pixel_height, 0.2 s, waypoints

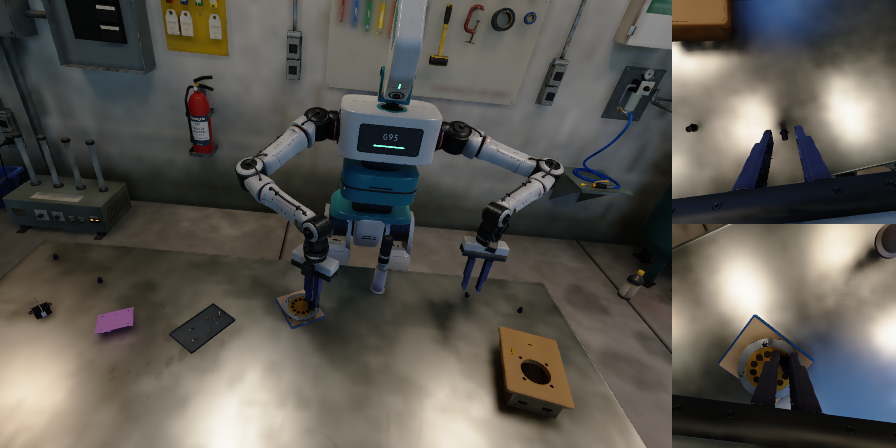R 4 817 805, 0 100 1, 86 0 -52, 15. L 512 799 891, -1 99 -10, -99 0 12, 34. Base. Camera 855, 5 56 83, 100 -9 0

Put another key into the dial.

R312294056499500500500 L470285057501499501500 B500500500
